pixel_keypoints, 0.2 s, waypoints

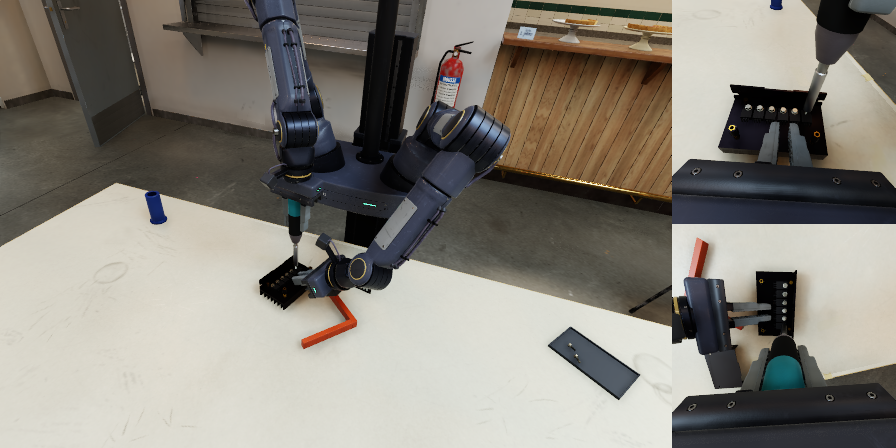R -93 -3 861, -7 83 56, -87 -33 38, 33. L -86 132 893, -70 16 70, 59 -43 68, 11. Base. Camera 1420, 6 -82 -57

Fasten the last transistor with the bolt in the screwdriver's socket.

R460429501463500509456496494 L498575500467575497460583503 B500501500
